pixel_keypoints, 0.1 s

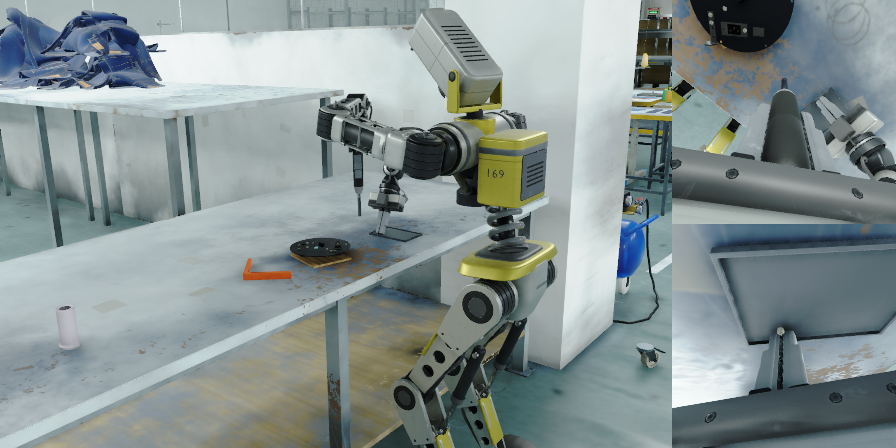R 146 21 2230, -22 96 -16, 86 12 -49, 2. L 71 -155 2072, 4 96 27, 14 -28 95, 30. Base. Camera 649, -3 -96 -27

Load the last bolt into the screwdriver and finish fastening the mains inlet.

R552456501542507500545507502 L521364500523420498521424502 B500500500
